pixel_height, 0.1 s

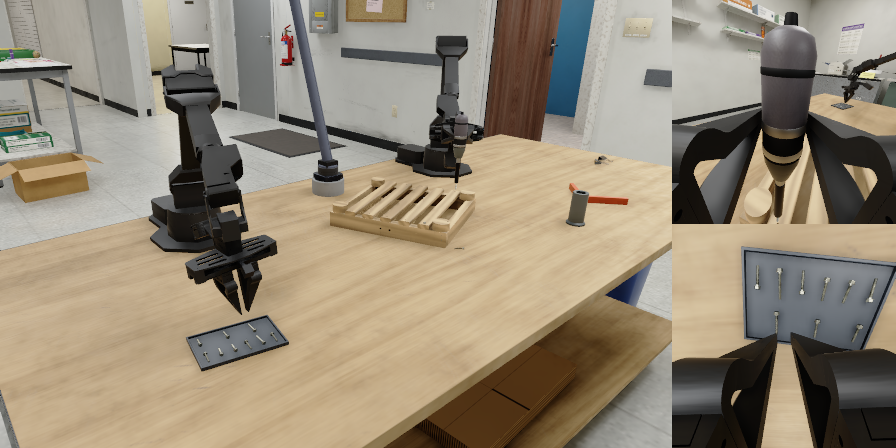R -161 462 770, 8 100 1, -78 7 -62, 12. L 338 310 1391, -9 -4 -100, -100 0 9, 35. Camera 512, 0 37 93, 100 0 0

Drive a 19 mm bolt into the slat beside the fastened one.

R227313040500507507500 L459137202500500500490
